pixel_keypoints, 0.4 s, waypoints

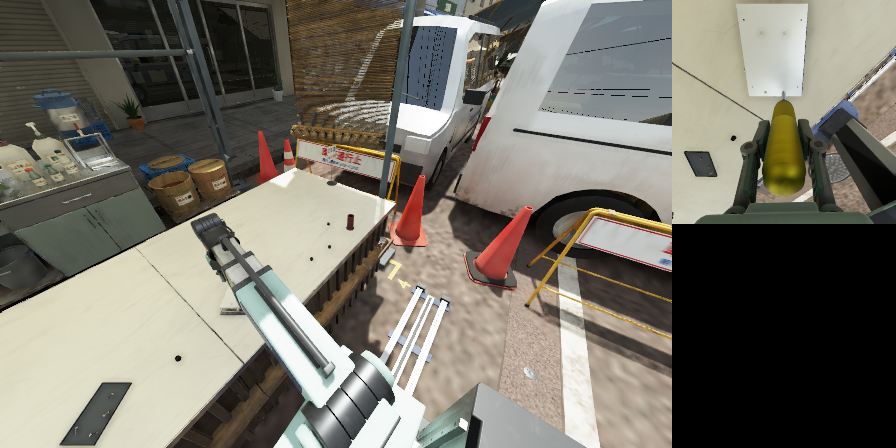R -375 188 799, 0 78 62, 100 -3 5, 35. Base. Head -54 39. Camera 871, 0 -78 -63

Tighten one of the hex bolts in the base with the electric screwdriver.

R385545511393579511399578509 B500500500
